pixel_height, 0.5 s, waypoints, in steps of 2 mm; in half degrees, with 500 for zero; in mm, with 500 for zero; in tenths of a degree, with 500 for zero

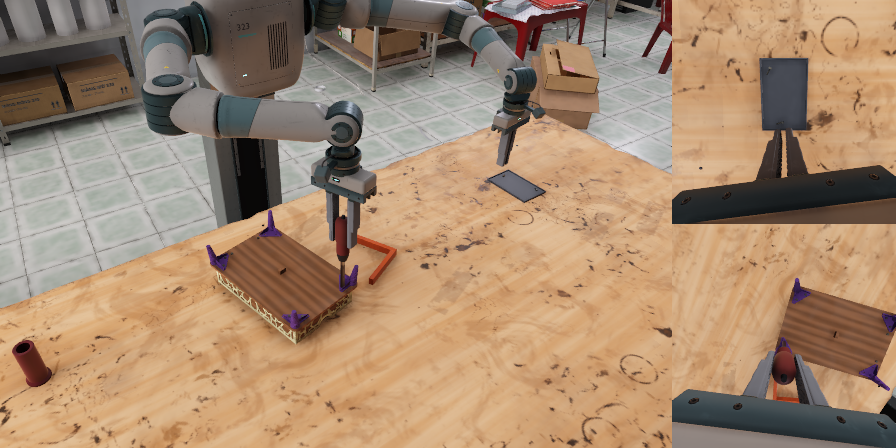R 14 725 881, 0 100 -7, -81 4 59, 35. L 512 867 1424, 0 100 -1, -74 0 -67, 8. Base. Camera 1684, 0 62 79, 100 0 0

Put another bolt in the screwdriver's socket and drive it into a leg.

R341226473455500499465 L502160409500500500501 B500500500
